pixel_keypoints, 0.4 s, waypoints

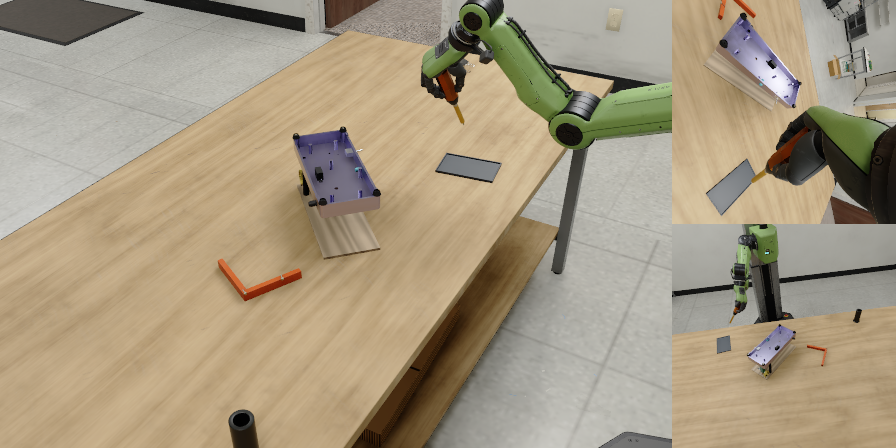R 243 -290 1505, 35 42 84, -94 14 32, 20, tips 15 29 124, 24 63 125, 6 66 125, -10 43 56. Base. Camera 937, -4 -81 -58

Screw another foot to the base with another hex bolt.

R560245441570323436558322432t502529489i498486495m500483493r500500500 B500500500
